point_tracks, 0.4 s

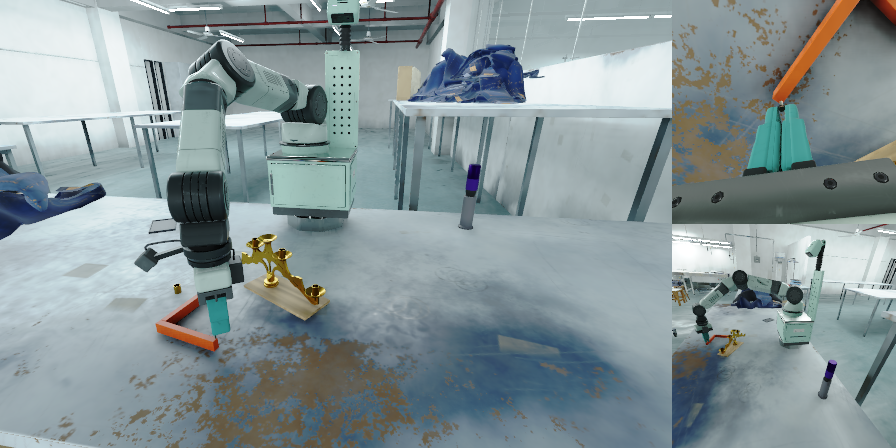R -195 168 546, 0 93 37, -40 -34 85, 6. Camera 401, 0 -93 -36
0: (209.3, 259.3, 0.502)
1: (220.0, 327.2, 0.535)
2: (218.6, 318.0, 0.557)

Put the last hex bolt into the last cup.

0: (206.6, 251.5, 0.500)
1: (217.3, 320.3, 0.533)
2: (216.2, 311.0, 0.556)
